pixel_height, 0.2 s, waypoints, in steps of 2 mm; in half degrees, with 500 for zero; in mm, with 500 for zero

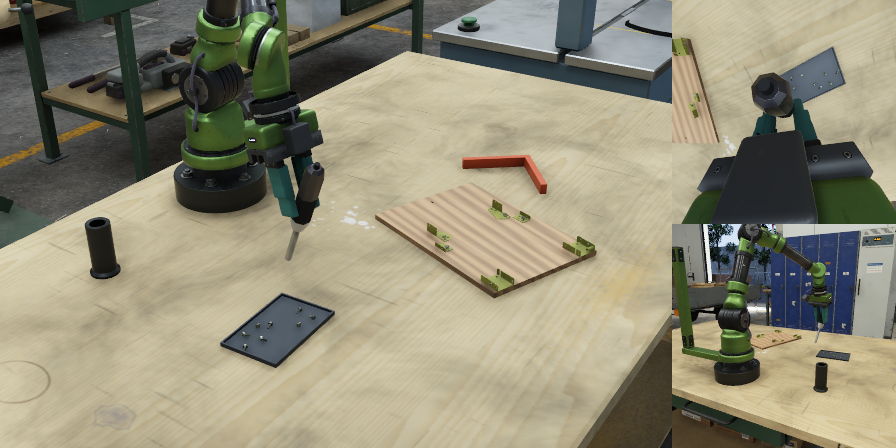R -62 569 1098, 20 96 -18, -76 4 -65, 28. Camera 1503, -1 48 88, 100 2 0

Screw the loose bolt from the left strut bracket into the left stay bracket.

R348188462491443495472
